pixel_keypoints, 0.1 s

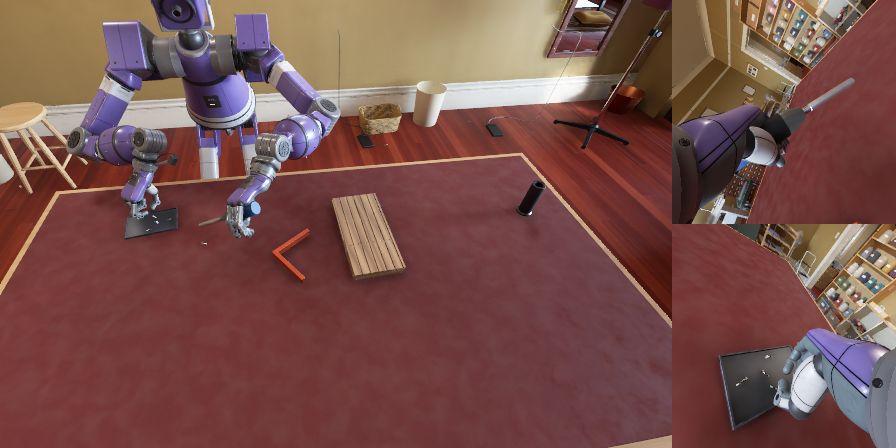R -578 -36 1063, -1 68 73, -50 63 -59, 2, tips 18 35 106, 18 59 108, 7 43 74, -10 41 66. L -223 17 865, 9 96 28, 65 -27 71, 0, tips 18 -65 114, 21 -72 125, 5 -44 121, -12 -63 120. Base. Camera 789, 2 -68 -73

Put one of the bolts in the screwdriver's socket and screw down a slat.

R298437500317478500311485500t500500500i500499500m500500500r500500500 L404437499415506500408509500t503484489i500505499m500503499r500500500 B500500500
